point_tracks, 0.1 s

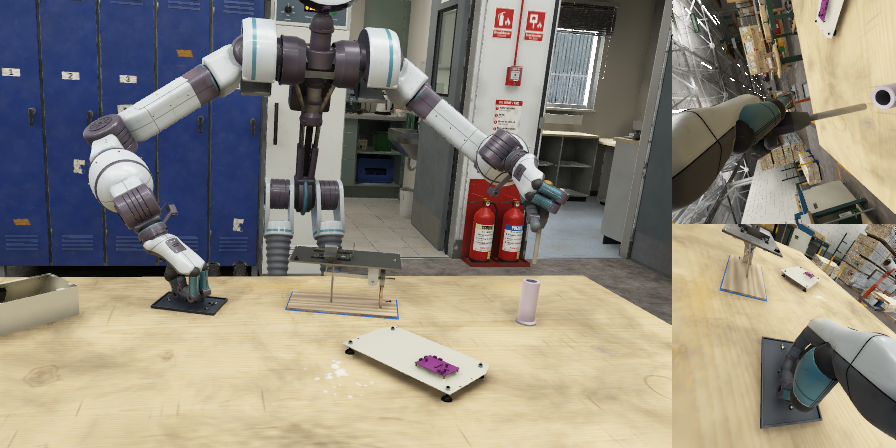R -338 183 1388, 0 94 34, 84 18 -51, 0, tips 24 49 133, 28 64 136, 9 54 83. L 524 -29 1326, 79 54 -29, 42 -14 90, 0, tips 84 -118 98, 31 -46 90, 8 -48 78. Base. Camera 532, 6 -97 -24
0: (184.1, 254.2, 1.347)
1: (185.6, 301.1, 1.393)
2: (191.8, 303.3, 1.383)
3: (0.024, 0.049, 0.133)
4: (0.028, 0.064, 0.136)
5: (0.009, 0.054, 0.083)
10: (524.5, 181.6, 1.361)
11: (572.9, 209.3, 1.335)
12: (572.3, 210.4, 1.317)
13: (0.084, -0.118, 0.098)
14: (0.031, -0.046, 0.090)
15: (0.008, -0.048, 0.078)
base: (0.000, 0.000, 0.000)

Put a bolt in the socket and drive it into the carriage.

0: (184.0, 254.4, 1.347)
1: (185.5, 301.3, 1.393)
2: (191.7, 303.5, 1.383)
3: (0.025, 0.053, 0.131)
4: (0.029, 0.062, 0.133)
10: (515.8, 178.8, 1.356)
11: (563.9, 207.0, 1.328)
12: (563.0, 208.0, 1.311)
13: (0.083, -0.118, 0.099)
14: (0.031, -0.047, 0.086)
15: (0.007, -0.050, 0.074)
